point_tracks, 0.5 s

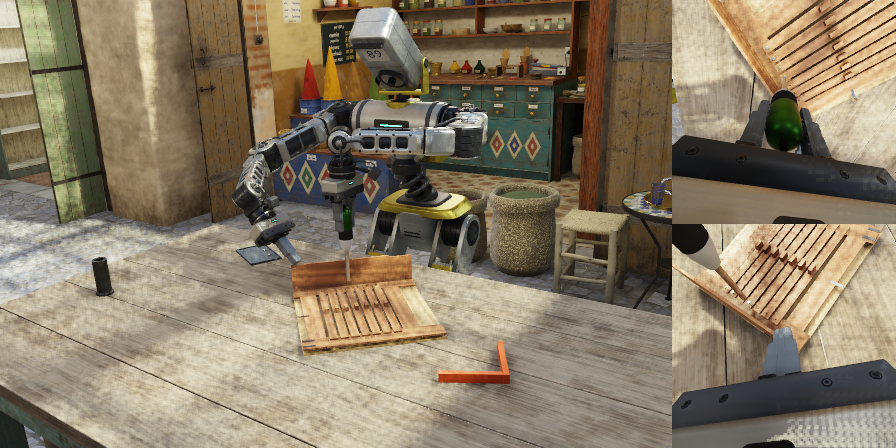R -104 88 1636, 61 77 -20, -60 28 -75, 0. L 22 1 1597, 5 95 30, -60 27 -75, 36. Base. Camera 677, -6 -95 -30
0: (265.8, 221.4, 1.660)
1: (296.3, 256.8, 1.643)
2: (291.1, 259.3, 1.628)
10: (341.4, 175.7, 1.561)
11: (337.2, 226.5, 1.576)
12: (350.5, 220.3, 1.618)
base: (0.000, 0.000, 0.000)

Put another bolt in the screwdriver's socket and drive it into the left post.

0: (266.0, 222.1, 1.661)
1: (296.4, 257.6, 1.644)
2: (291.2, 260.1, 1.629)
10: (341.4, 175.5, 1.561)
11: (338.4, 225.7, 1.579)
12: (349.3, 220.7, 1.613)
